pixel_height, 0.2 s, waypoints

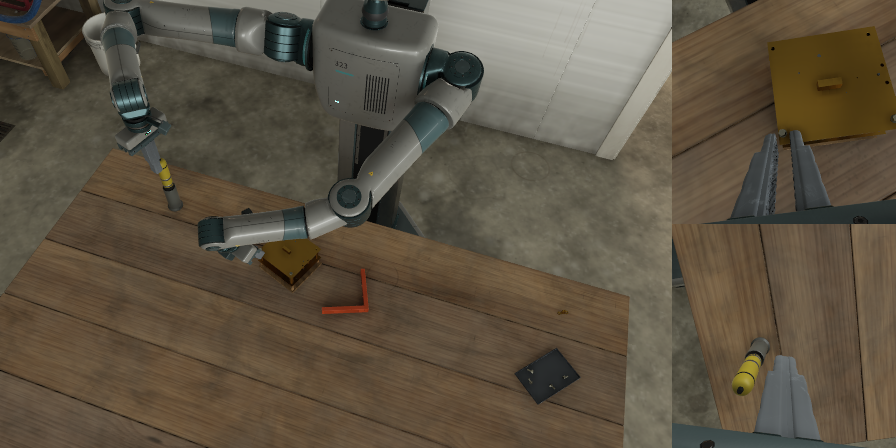R -461 1191 996, 1 100 0, -59 0 -81, 0. L -193 1374 844, 29 89 35, 77 0 -64, 14. Base. Camera 1468, 2 82 57, 100 -2 0

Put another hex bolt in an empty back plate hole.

R155167277499500499501 L255249104499501501500 B500501500
